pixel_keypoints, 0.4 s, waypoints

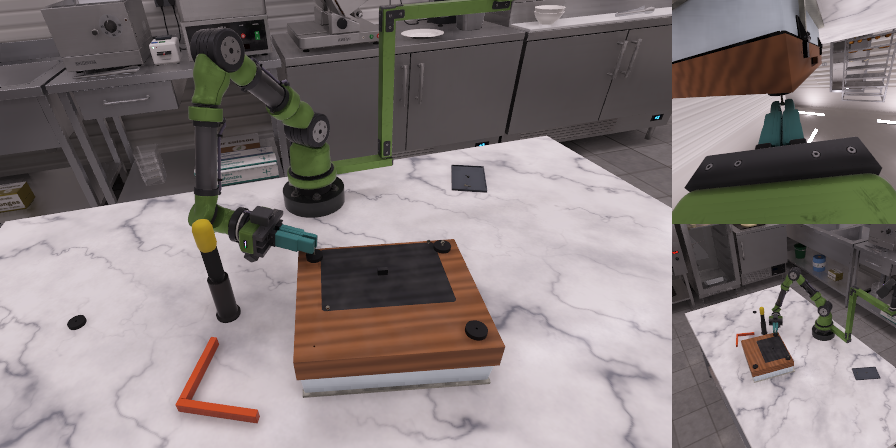R -50 36 745, 95 24 -20, 30 -54 78, 6. Camera 592, -5 -81 -58

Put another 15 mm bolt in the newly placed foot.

R415505502471533505475523499
